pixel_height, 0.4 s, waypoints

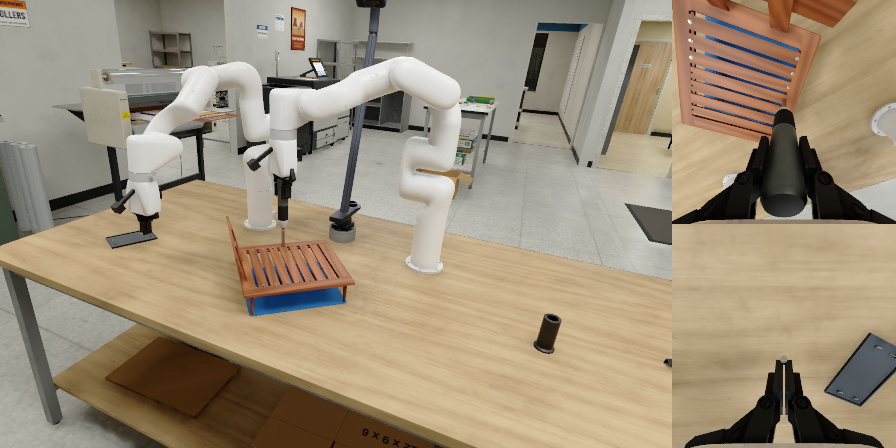R -571 535 1188, -4 100 -7, -91 0 42, 2. L -137 378 1159, 0 100 -1, -58 1 82, 31. Camera 646, 2 38 92, 100 -5 0

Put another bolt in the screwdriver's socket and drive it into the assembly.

R148230119483431501498 L282189264500500500469
